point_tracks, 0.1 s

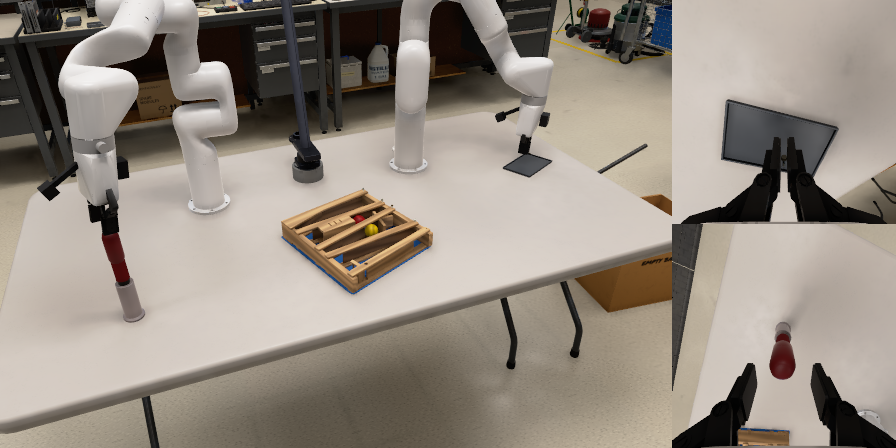R -471 -12 1123, -7 89 45, -65 -39 65, 58. L 614 -254 1803, 1 84 55, 50 -48 72, 6. Camera 833, -4 -84 -53
0: (95.2, 161.3, 1.069)
1: (110.0, 224.3, 1.098)
2: (95.3, 209.7, 1.149)
10: (530.5, 109.8, 1.737)
11: (524.7, 143.3, 1.813)
12: (522.7, 146.3, 1.794)

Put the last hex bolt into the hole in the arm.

0: (95.3, 161.2, 1.069)
1: (110.0, 224.3, 1.098)
2: (95.3, 209.7, 1.149)
10: (530.5, 109.5, 1.737)
11: (524.5, 143.4, 1.810)
12: (522.9, 145.7, 1.795)
